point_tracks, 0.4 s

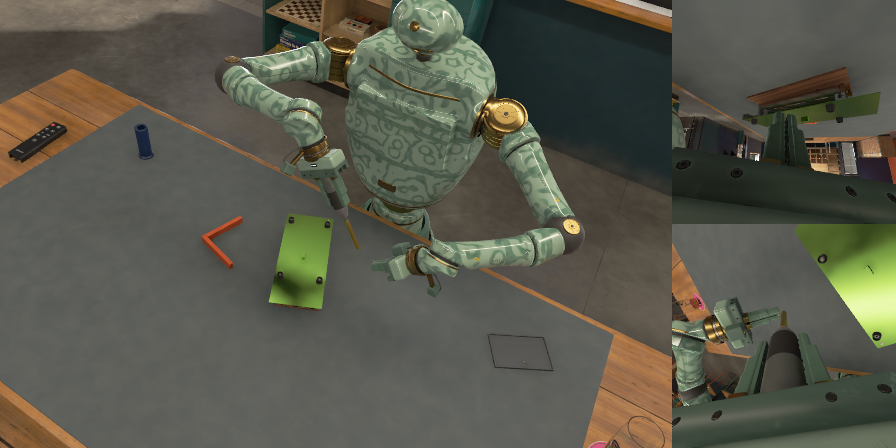R 4 -56 1289, 37 83 42, -73 -2 68, 33. L 103 103 1361, -64 14 75, -69 33 -65, 2. Base. Camera 1930, 9 -69 -71
0: (317.0, 153.9, 1.238)
1: (345.1, 199.1, 1.270)
2: (328.6, 199.3, 1.307)
10: (413.1, 260.6, 1.271)
11: (373.8, 266.5, 1.354)
12: (379.4, 263.2, 1.368)
base: (0.000, 0.000, 0.000)

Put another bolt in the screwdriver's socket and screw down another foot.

0: (318.9, 158.3, 1.243)
1: (345.5, 203.1, 1.278)
2: (331.9, 203.2, 1.308)
10: (406.0, 257.4, 1.275)
11: (366.8, 262.7, 1.357)
12: (371.3, 258.0, 1.370)
